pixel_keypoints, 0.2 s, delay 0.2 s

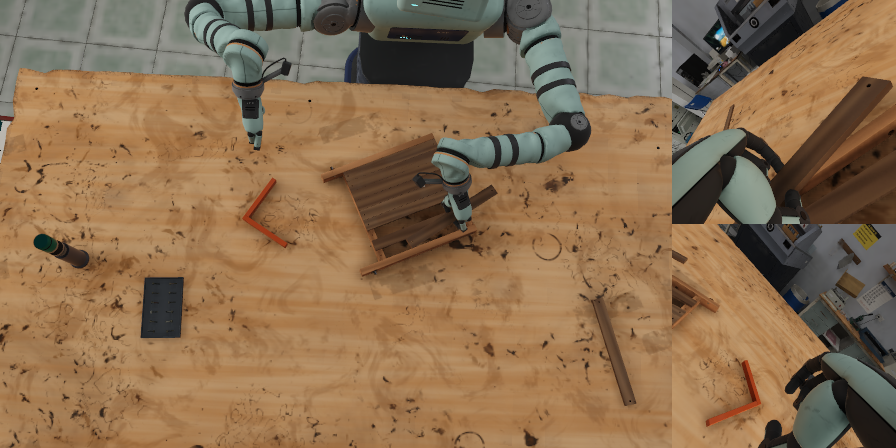R -170 -200 1316, 0 24 97, -4 97 -24, 20, tips 13 17 91, 14 62 91, 6 37 62. L 278 -17 1423, -7 23 97, -52 -84 16, 12, tips 15 -22 90, 15 -56 91, 5 -38 53. Base. Camera 1466, 1 -25 -97

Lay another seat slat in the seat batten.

R416330500424350501422379499t500500500m500500499 L596442504582456503585468504t501490496i502510495m500500500
